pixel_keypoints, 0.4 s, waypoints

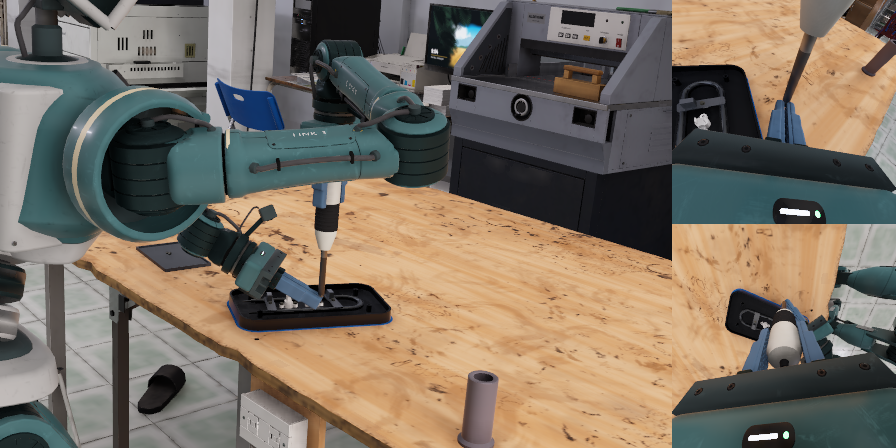R -11 -42 1404, -7 95 29, -59 19 -78, 37. L -37 121 1457, 86 50 1, -15 27 -95, 2. Base. Camera 592, 6 -96 -28

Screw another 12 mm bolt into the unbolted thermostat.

R496342502493455492489459511 L412554500475615498478606501 B500500500
